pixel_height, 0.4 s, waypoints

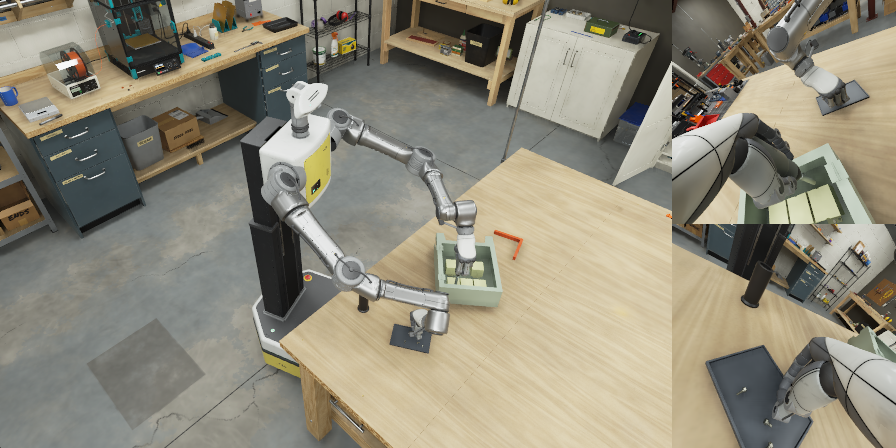R 285 1543 1055, 0 100 0, -22 0 98, 0, tips 19 44 122, 20 56 123, 7 48 69, -11 46 61. L 460 1378 1238, 3 100 8, -7 -8 99, 21, tips 15 -31 133, 27 -68 134, 7 -69 134, -11 -46 61. Base. Camera 1554, -1 68 74, 100 1 0

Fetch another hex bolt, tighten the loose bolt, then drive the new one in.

R415332011t500504499i501496499m500500500r500500500 L457271151499500500485t494466486i497515495m498516493r500501500 B500500500
